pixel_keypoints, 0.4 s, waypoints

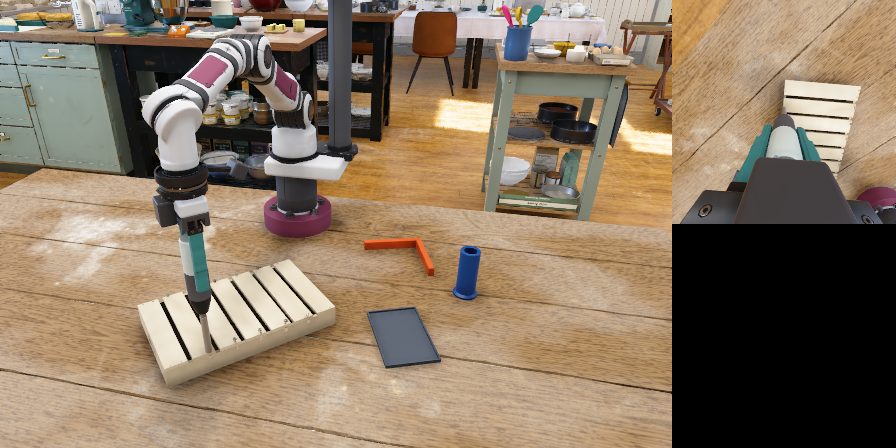R -206 77 768, 0 88 47, -50 -40 76, 35. Camera 1376, 0 -88 -47

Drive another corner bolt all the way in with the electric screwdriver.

R352471502364584519360574486
